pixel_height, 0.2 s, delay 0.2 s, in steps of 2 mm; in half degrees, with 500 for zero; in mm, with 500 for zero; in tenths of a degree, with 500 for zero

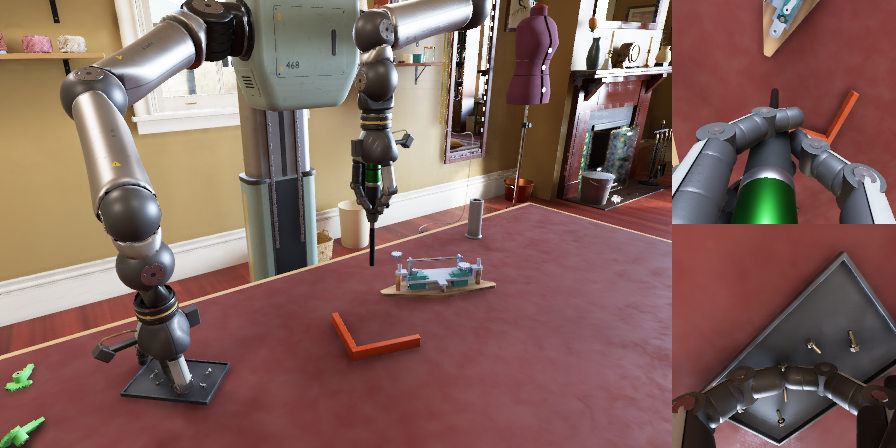R -274 492 578, 0 99 10, -65 -8 76, 0, tips 0 -8 127, 23 92 137, 0 6 129, -23 88 140. L 73 264 817, 1 100 -2, 55 -2 -84, 22, tips 0 11 145, 23 5 140, 0 -29 148, -23 4 140. Base. Camera 1256, -1 35 94, 100 2 0

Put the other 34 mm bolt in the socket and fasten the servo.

R174372394500500499500t500505497i500491505m500492495r500495503 L375203496500500500485t500476487i500499500m500538485r500500500 B500500500
